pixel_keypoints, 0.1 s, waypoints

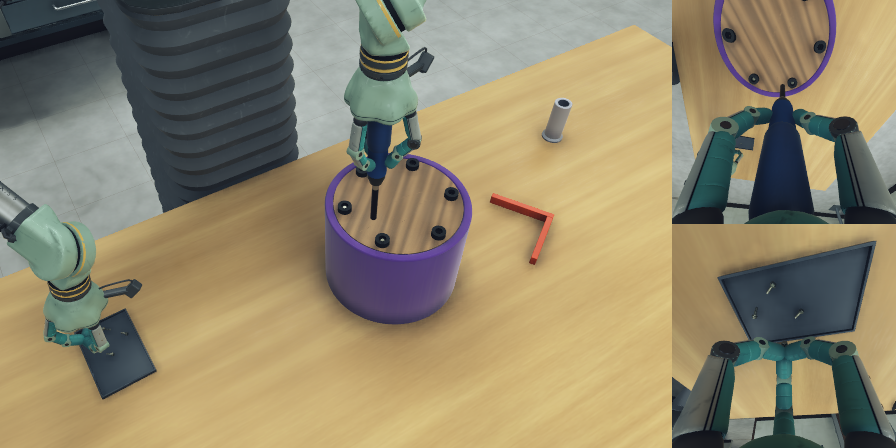R -428 200 1055, -14 68 72, -13 70 -70, 0, tips 0 -7 133, 7 5 133, -6 4 132. L 58 -96 880, 0 66 75, 97 18 -16, 22, tips 0 19 147, 19 -12 147, -13 -7 146. Base. Camera 973, 0 -65 -76

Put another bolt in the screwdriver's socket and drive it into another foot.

R248603500262659500257674500t500504498i495496496m504497497 L544293500549399501529395498t500475486i468521477m529514478 B500500500
